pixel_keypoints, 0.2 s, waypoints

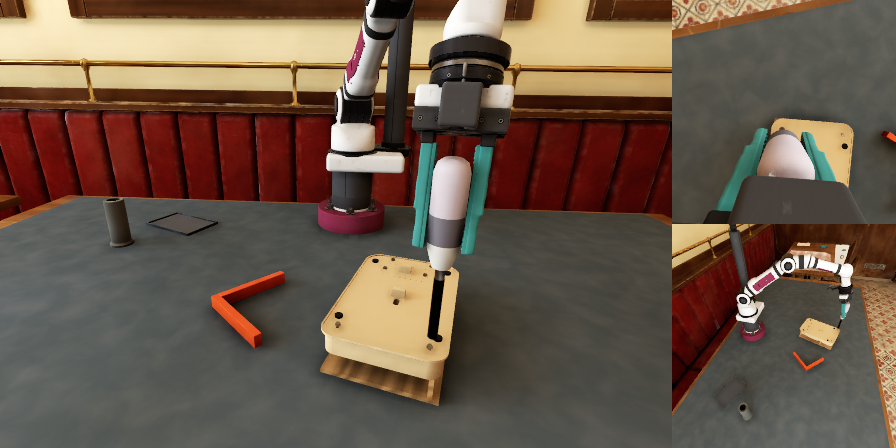R 104 13 352, -10 99 12, -93 -13 33, 33. Camera 334, 1 -94 -35

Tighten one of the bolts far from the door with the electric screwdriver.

R621340509614531525594526494
